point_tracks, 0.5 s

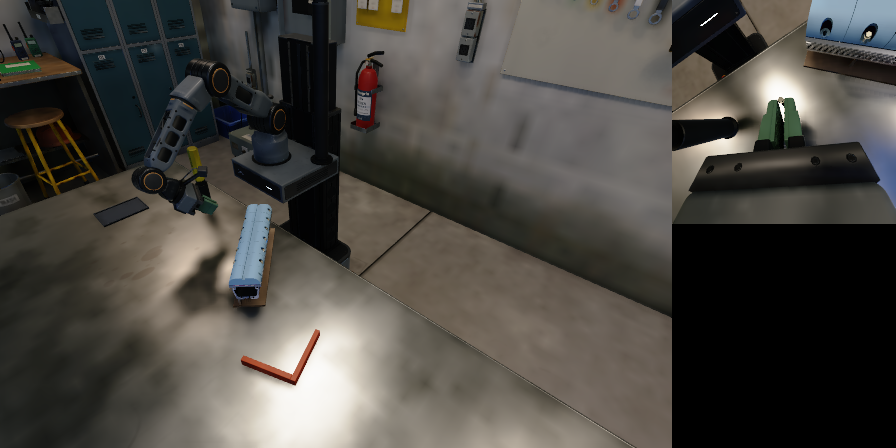R -383 -52 1048, 62 34 71, 45 58 -67, 6. Base. Camera 1476, 2 -79 -62
0: (172.5, 189.7, 0.963)
1: (208.9, 203.6, 1.057)
2: (210.6, 208.2, 1.040)
base: (0.000, 0.000, 0.000)

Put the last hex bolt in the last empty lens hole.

0: (190.0, 189.1, 0.982)
1: (230.1, 203.1, 1.045)
2: (229.7, 206.9, 1.030)
